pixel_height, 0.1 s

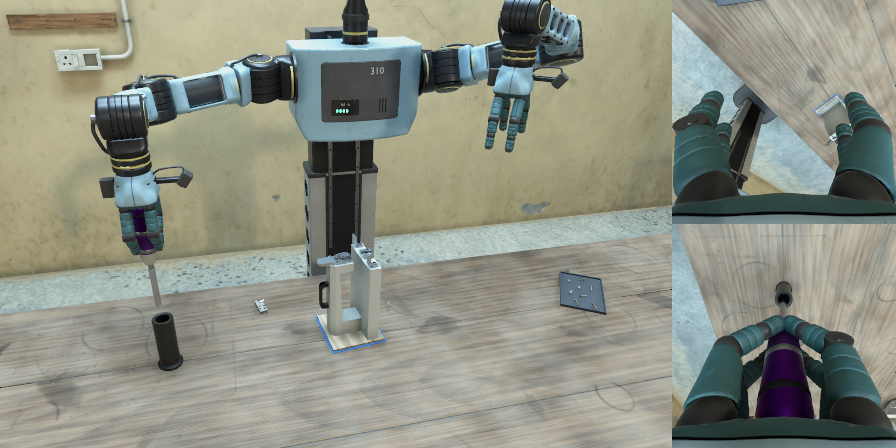R -326 437 770, 0 100 0, 22 0 -98, 0, tips 19 -6 130, 19 6 131, -19 13 131, -19 -13 131. L 336 309 977, 0 100 0, -46 0 -89, 112, tips 19 66 131, 19 -66 131, -19 -66 131, -19 66 131. Base. Camera 709, 0 46 89, 100 0 0

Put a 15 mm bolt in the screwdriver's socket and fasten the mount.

R146238279t499508496i500484491m500485494r500516493 L505133401500500500500 B500500500
